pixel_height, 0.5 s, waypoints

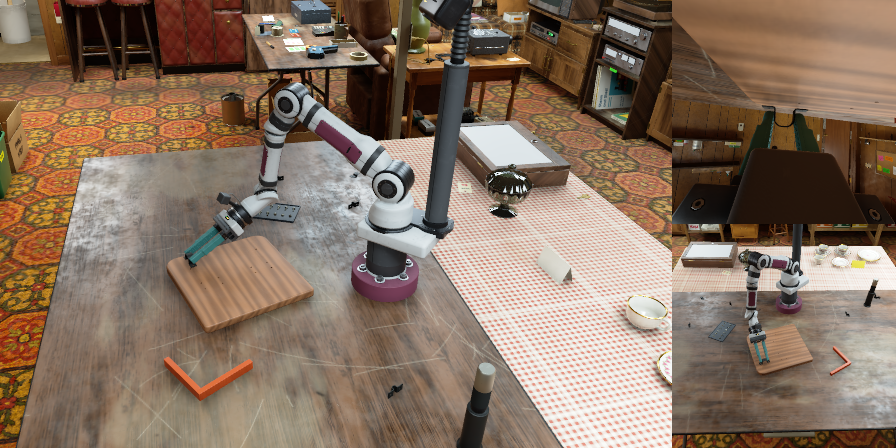R -339 883 1267, -74 49 -47, 54 0 -84, 24. Camera 932, 2 52 85, 100 -3 0

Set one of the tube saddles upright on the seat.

R189257040500501501492
